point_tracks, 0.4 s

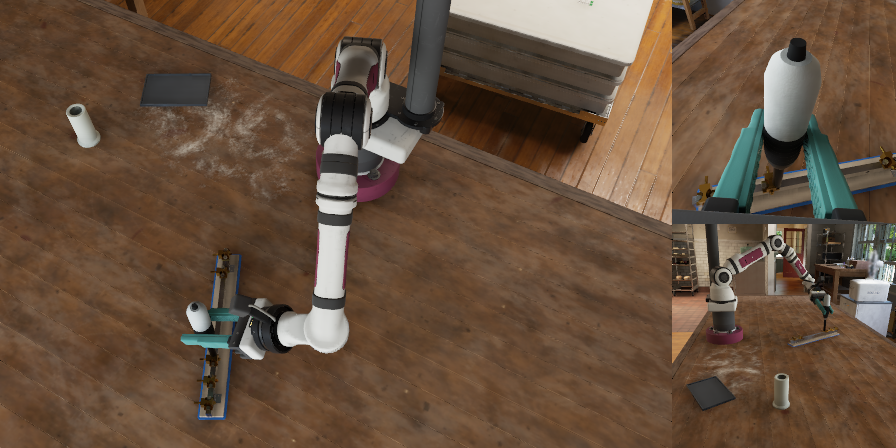R -219 161 1038, -85 7 52, 26 -81 53, 30. Camera 1848, -1 -55 -84
0: (254.8, 327.4, 0.976)
1: (187.9, 340.9, 1.025)
2: (199.7, 312.3, 1.051)

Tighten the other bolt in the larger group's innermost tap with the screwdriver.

0: (255.0, 328.0, 0.978)
1: (191.9, 332.9, 1.036)
2: (196.7, 321.4, 1.046)
